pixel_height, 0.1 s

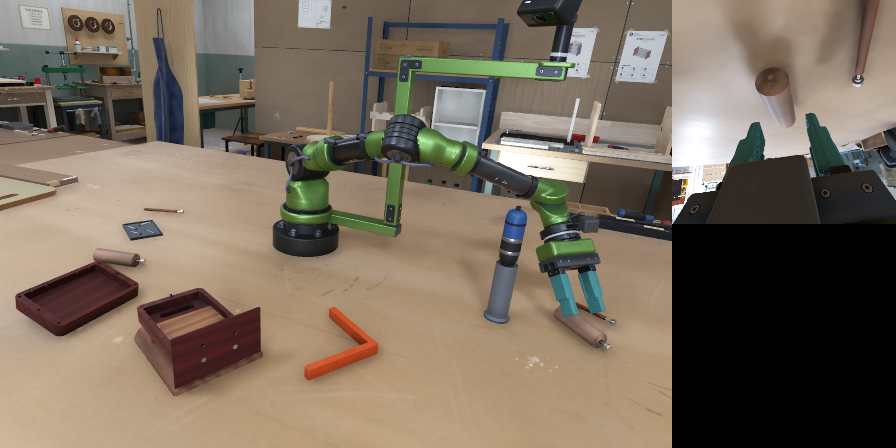R 467 398 700, 17 77 -62, 96 0 27, 49. Camera 450, 2 35 94, 100 -5 0

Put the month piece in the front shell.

R585319036500500500489
